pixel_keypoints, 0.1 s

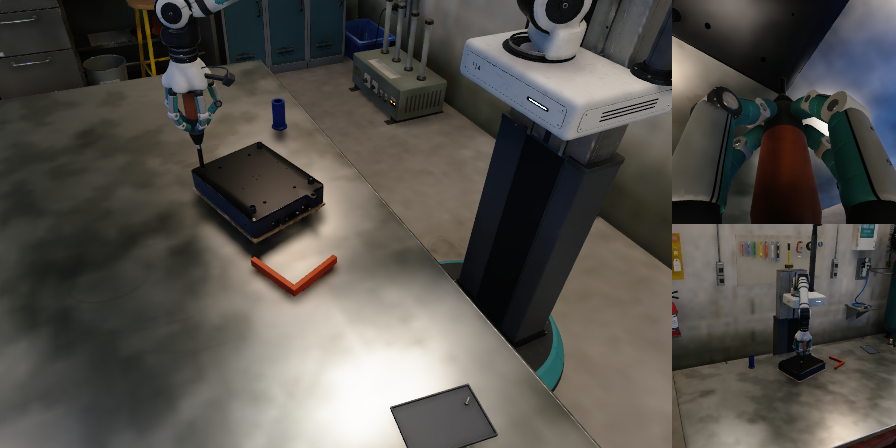R -325 -235 1135, -5 76 65, -94 20 -30, 30, tips 0 -24 145, 22 -7 146, 13 18 146, -13 18 146, -22 -7 146. Base. Camera 773, 2 -76 -65

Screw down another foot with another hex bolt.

R351271501366344499350347503t501524486i472507482m484476482r518475480l530507481 B500500500
